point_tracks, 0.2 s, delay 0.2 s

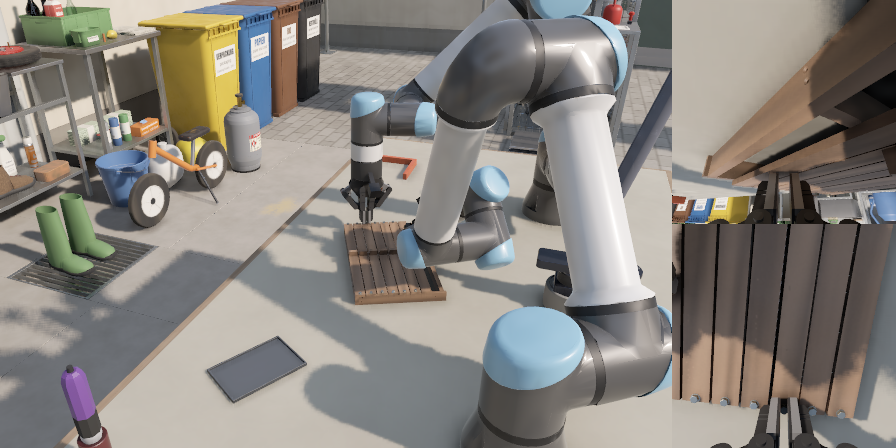R 75 -26 1411, 2 89 46, -98 10 -15, 5. L 178 15 1339, -44 33 83, -79 30 -54, 8. Camera 1454, -2 -88 -47
0: (365.4, 167.6, 1.355)
1: (370.0, 212.0, 1.413)
2: (360.1, 212.9, 1.409)
10: (440.8, 211.4, 1.239)
11: (406.2, 231.1, 1.331)
12: (414.7, 227.4, 1.346)

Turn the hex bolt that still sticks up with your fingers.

0: (365.7, 167.1, 1.355)
1: (369.6, 211.5, 1.413)
2: (361.8, 212.3, 1.410)
10: (439.5, 216.4, 1.247)
11: (405.7, 236.9, 1.339)
12: (414.3, 233.2, 1.354)
